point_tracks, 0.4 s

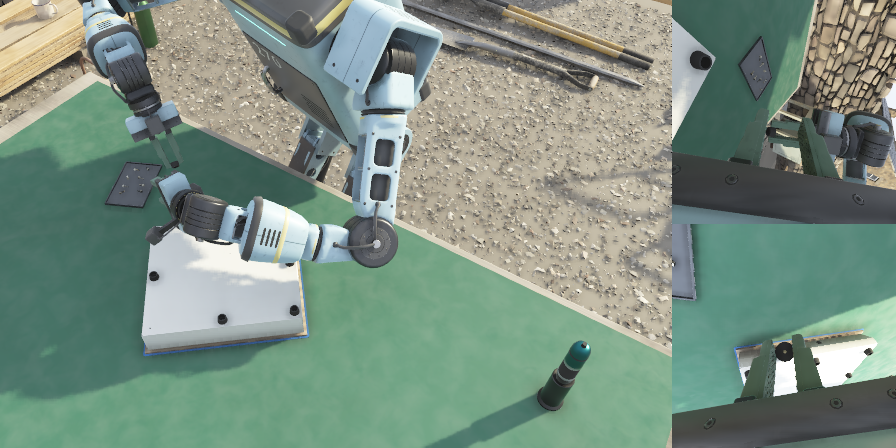R -371 -146 1350, 31 84 44, 90 -41 15, 18. L -361 -69 1226, -60 -27 75, -26 -83 -50, 32. Base. Camera 1819, 0 -65 -76
0: (148.1, 110.4, 1.297)
1: (164.1, 162.5, 1.348)
2: (179.9, 155.7, 1.353)
10: (184.5, 204.0, 1.136)
11: (155.3, 178.7, 1.213)
12: (165.5, 200.3, 1.239)
base: (0.000, 0.000, 0.000)

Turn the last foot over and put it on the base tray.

0: (138.5, 115.7, 1.279)
1: (161.9, 167.7, 1.302)
2: (170.2, 163.5, 1.307)
10: (199.3, 215.1, 1.157)
11: (165.3, 176.5, 1.206)
12: (172.2, 195.8, 1.244)
